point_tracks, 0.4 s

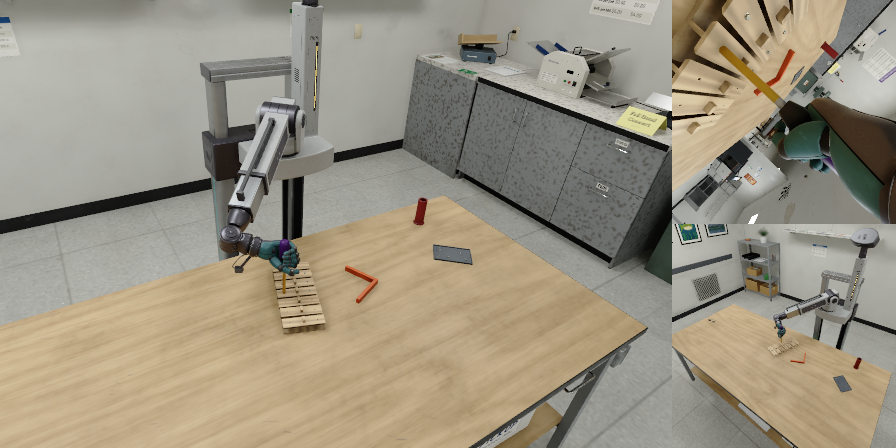R -117 142 1402, 72 51 -48, 63 -17 76, 0, tips 36 65 102, 19 32 74, 5 29 74, -8 26 68, -20 28 67. Base. Camera 1815, 6 -83 -55
0: (271.5, 248.3, 1.459)
1: (294.6, 270.1, 1.395)
2: (299.1, 268.5, 1.410)
3: (0.036, 0.065, 0.102)
4: (0.019, 0.032, 0.074)
5: (0.005, 0.029, 0.074)
6: (-0.008, 0.026, 0.068)
7: (-0.020, 0.028, 0.067)
base: (0.000, 0.000, 0.000)

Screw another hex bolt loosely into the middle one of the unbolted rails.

0: (272.0, 248.2, 1.460)
1: (295.0, 270.1, 1.396)
2: (299.5, 268.5, 1.411)
3: (0.034, 0.068, 0.101)
4: (0.020, 0.030, 0.068)
6: (-0.008, 0.026, 0.062)
7: (-0.018, 0.029, 0.052)
